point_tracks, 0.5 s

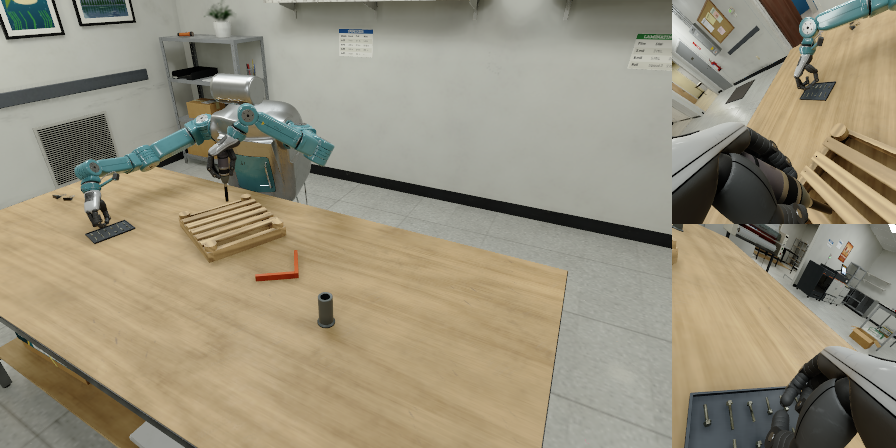R -854 9 1516, 26 86 44, 7 44 -90, 0, tips 17 36 106, 19 58 108, 6 44 74. L -389 -175 1410, 2 87 49, 92 -20 33, 25, tips 14 -24 123, 23 -62 124, 6 -65 125. Base. Camera 761, -2 -87 -49
0: (88.5, 196.7, 1.464)
1: (106.7, 224.2, 1.525)
2: (104.3, 226.6, 1.507)
3: (0.017, 0.036, 0.106)
4: (0.019, 0.058, 0.108)
5: (0.006, 0.044, 0.074)
10: (217.1, 138.6, 1.352)
11: (229.2, 171.3, 1.417)
12: (216.1, 173.4, 1.403)
13: (0.014, -0.024, 0.123)
14: (0.023, -0.062, 0.124)
15: (0.006, -0.065, 0.125)
base: (0.000, 0.000, 0.000)

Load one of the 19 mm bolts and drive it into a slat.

0: (90.2, 197.9, 1.466)
1: (108.4, 225.2, 1.528)
2: (106.0, 227.6, 1.510)
4: (0.018, 0.059, 0.108)
10: (217.1, 138.3, 1.351)
11: (227.0, 171.4, 1.415)
12: (218.2, 172.8, 1.405)
13: (0.017, -0.055, 0.112)
14: (0.021, -0.046, 0.118)
15: (0.005, -0.045, 0.115)
